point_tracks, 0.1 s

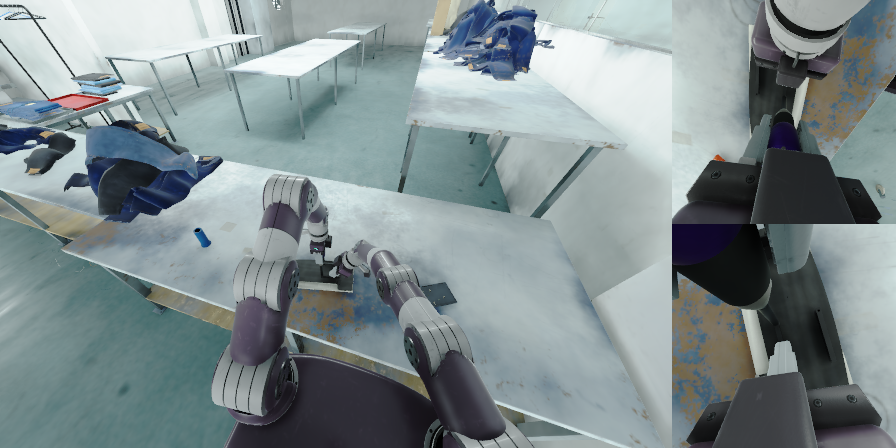R -12 214 967, -52 53 67, 18 -70 69, 0. L -61 127 882, 0 70 71, -14 70 -70, 37. Base. Camera 883, 0 -70 -71
0: (347.6, 261.1, 0.886)
1: (331.7, 274.7, 0.960)
2: (332.6, 270.7, 0.974)
10: (317.8, 235.1, 0.796)
11: (318.2, 261.3, 0.862)
12: (320.9, 249.7, 0.901)
base: (0.000, 0.000, 0.000)

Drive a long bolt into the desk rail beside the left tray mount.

0: (347.5, 261.7, 0.888)
1: (331.7, 275.2, 0.962)
2: (332.5, 271.3, 0.976)
10: (318.0, 235.6, 0.799)
11: (319.3, 257.9, 0.877)
12: (320.3, 253.8, 0.891)
